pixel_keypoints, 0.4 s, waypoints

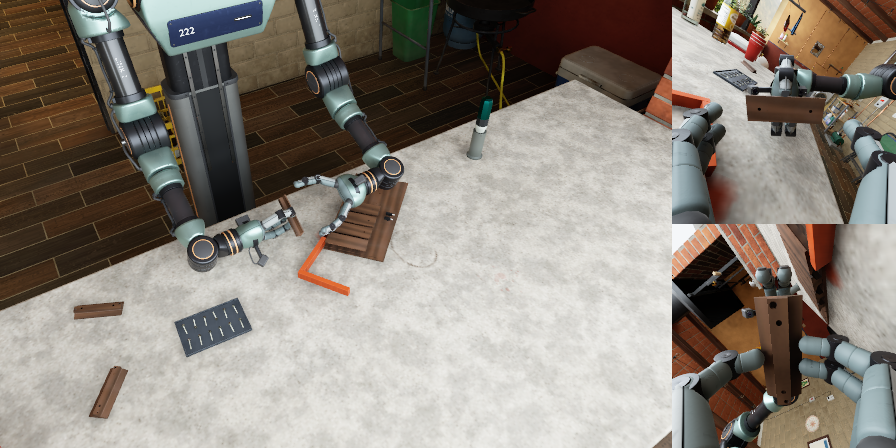R -106 -20 1262, 84 -38 39, -28 32 91, 30, tips 0 -26 130, 12 21 131, -12 21 131. L -58 -42 1277, -84 39 -38, -48 -86 17, 119, tips 0 69 145, 12 -67 147, -12 -67 147. Base. Camera 964, 0 -71 -70

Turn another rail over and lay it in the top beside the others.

R413514500459481506456488495t500509496i500494498m500494497 L516447500464440500488507501t500500500i500501500m500501500 B500500500
